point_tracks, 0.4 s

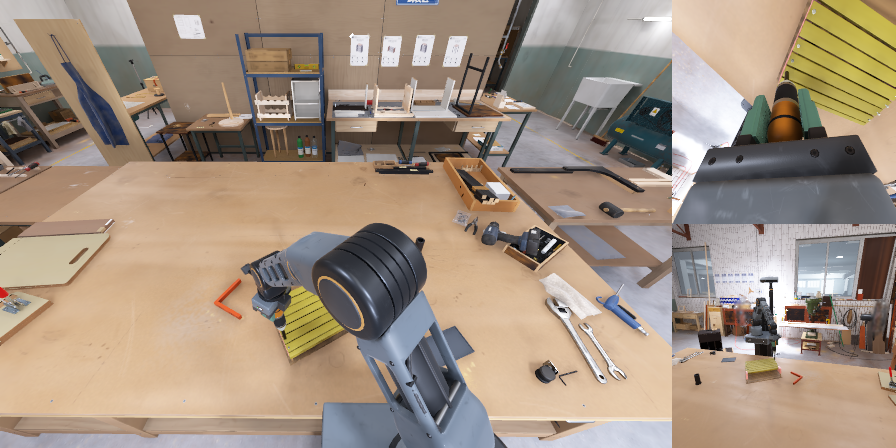R -175 237 680, -14 71 69, 45 -58 68, 35. Base. Camera 1620, 0 -76 -65
0: (270.9, 285.0, 0.597)
1: (266.3, 315.8, 0.662)
2: (278.5, 299.9, 0.699)
base: (0.000, 0.000, 0.000)

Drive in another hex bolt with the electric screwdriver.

0: (271.1, 286.0, 0.599)
1: (267.7, 314.9, 0.667)
2: (277.6, 301.9, 0.697)
